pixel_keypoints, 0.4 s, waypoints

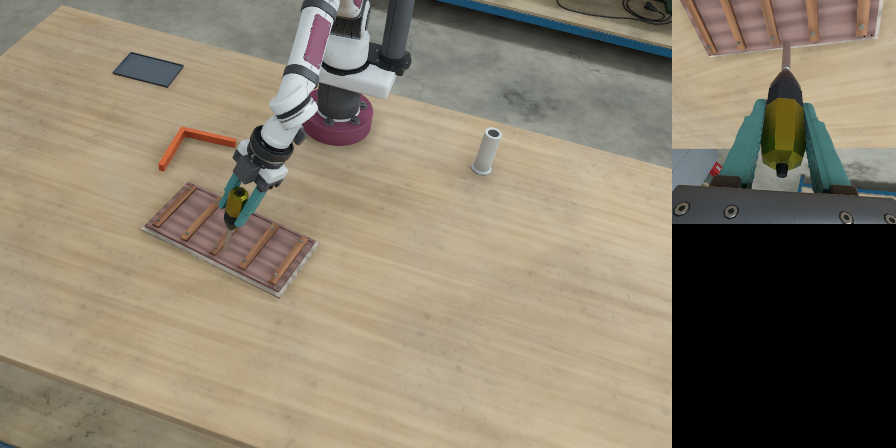R -176 -22 1117, -46 63 63, 66 72 -23, 33. Camera 1781, 9 -66 -75

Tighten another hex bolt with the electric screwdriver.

R415382512392460505409480501
